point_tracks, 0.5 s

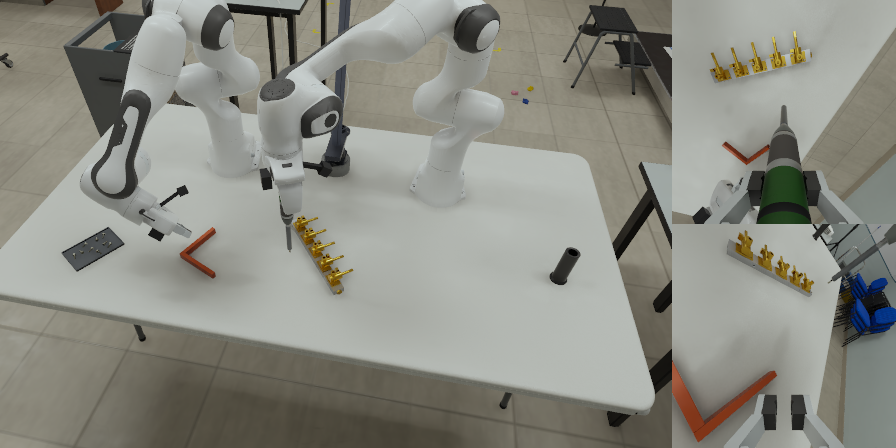R -402 24 1281, 81 51 28, 27 11 -96, 12. L -117 -63 1112, -2 70 72, 25 70 -67, 31. Camera 1075, 2 -70 -72
0: (144.3, 208.8, 1.247)
1: (185.8, 231.2, 1.296)
2: (185.4, 232.6, 1.266)
10: (281.7, 154.9, 1.026)
11: (286.9, 203.3, 1.095)
12: (282.9, 188.8, 1.129)

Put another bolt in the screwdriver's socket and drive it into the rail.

0: (120.3, 204.3, 1.244)
1: (154.2, 234.4, 1.308)
2: (159.6, 231.8, 1.287)
10: (330.6, 181.0, 1.041)
11: (331.4, 222.5, 1.121)
12: (329.2, 216.6, 1.134)
